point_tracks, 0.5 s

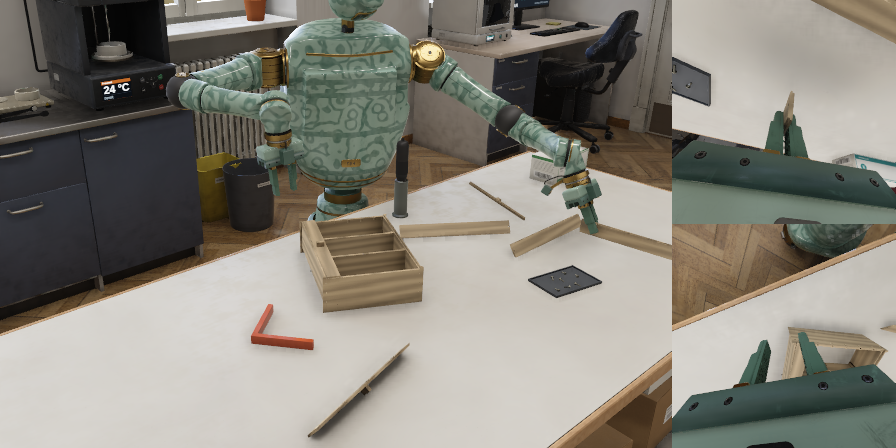R -132 -93 1823, 8 90 42, 83 -29 47, 40. L 674 11 1845, 35 94 3, 69 -28 67, 4. Base. Camera 834, 0 -91 -41
0: (278.3, 142.6, 1.773)
1: (273.6, 190.1, 1.809)
2: (293.7, 183.8, 1.837)
10: (577.7, 184.2, 1.841)
11: (595.4, 225.9, 1.853)
12: (591.3, 228.6, 1.837)
base: (0.000, 0.000, 0.000)

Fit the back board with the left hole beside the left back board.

0: (290.8, 140.5, 1.774)
1: (295.2, 187.6, 1.818)
2: (317.9, 177.9, 1.828)
10: (567.2, 148.5, 1.796)
11: (577.4, 194.6, 1.803)
12: (575.9, 195.0, 1.785)
